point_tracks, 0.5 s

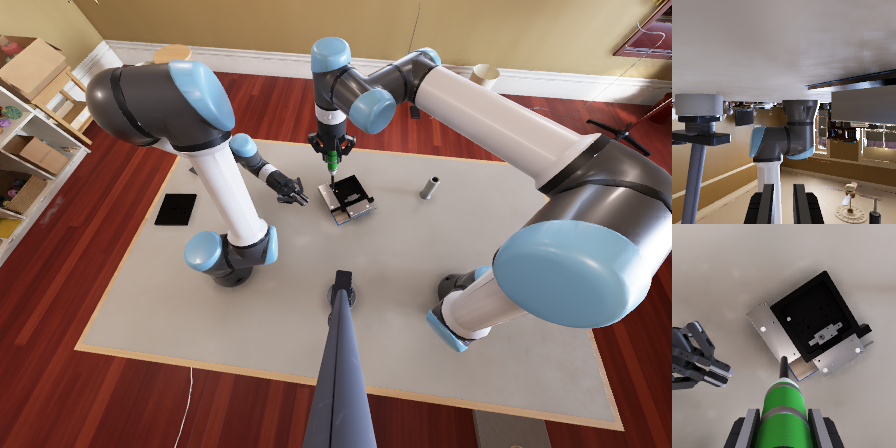R -11 -207 682, 0 40 92, 99 11 -5, 31. L -133 -96 872, 79 60 -12, 60 -73 33, 12. Camera 842, 0 -42 -91
0: (330.6, 122.9, 0.572)
1: (323.0, 154.1, 0.683)
2: (339.6, 155.8, 0.680)
10: (277.3, 180.8, 0.887)
11: (303.4, 195.6, 0.878)
12: (298.1, 201.3, 0.867)

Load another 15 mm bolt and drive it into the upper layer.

0: (364.7, 124.6, 0.618)
1: (357.3, 154.0, 0.728)
2: (363.5, 154.6, 0.727)
10: (259.2, 170.8, 0.891)
11: (284.5, 187.5, 0.891)
12: (280.1, 193.1, 0.894)
